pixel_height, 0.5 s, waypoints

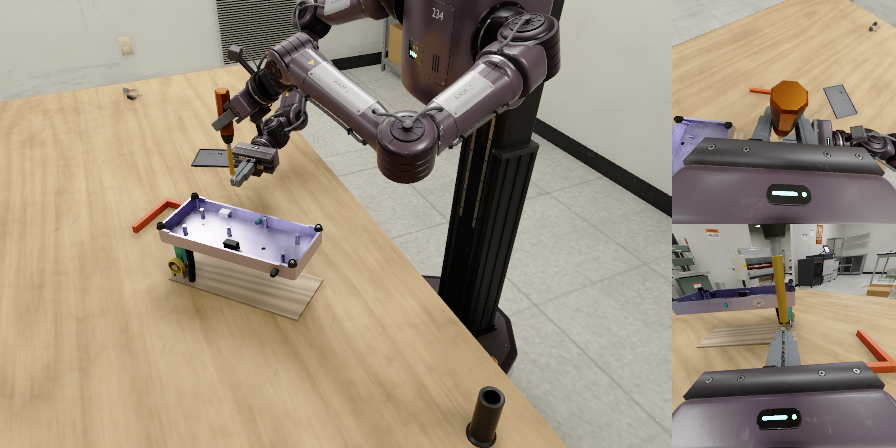R -235 675 1067, -35 11 -93, -94 0 35, 2. L -247 516 1058, -72 64 27, 35 0 94, 29. Base. Camera 782, 0 60 80, 100 0 0

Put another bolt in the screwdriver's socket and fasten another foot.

R236180108500500500498 L224121262500500500491 B500500500
